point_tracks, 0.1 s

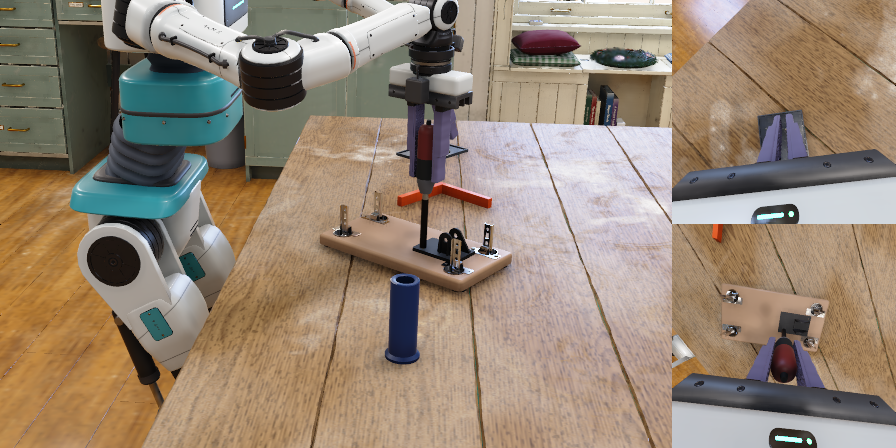R 148 -86 1470, 0 93 38, 76 24 -61, 33. L 268 -217 2136, 30 74 60, 70 26 -67, 9. Base. Camera 619, 1 -93 -36
0: (428.7, 97.9, 1.425)
1: (412.9, 166.9, 1.486)
2: (439.5, 173.7, 1.454)
10: (436.9, 88.9, 2.064)
11: (453.5, 132.3, 2.126)
12: (443.7, 129.9, 2.146)
base: (0.000, 0.000, 0.000)

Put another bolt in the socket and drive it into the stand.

0: (428.5, 99.7, 1.426)
1: (420.8, 170.7, 1.477)
2: (430.9, 173.3, 1.465)
10: (436.9, 88.9, 2.064)
11: (453.5, 132.3, 2.126)
12: (443.7, 129.8, 2.146)
